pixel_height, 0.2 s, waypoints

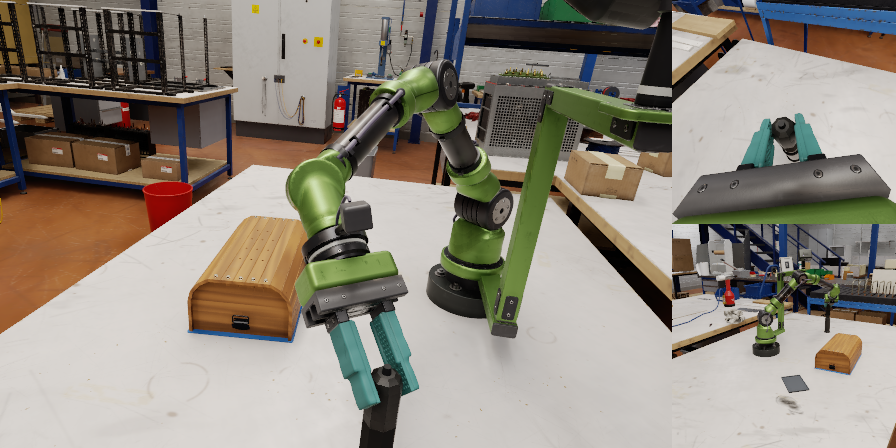R 63 282 317, 35 62 -70, -89 0 -45, 31. Camera 493, 2 37 93, 100 -7 0

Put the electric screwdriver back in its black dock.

R384387210500500500469
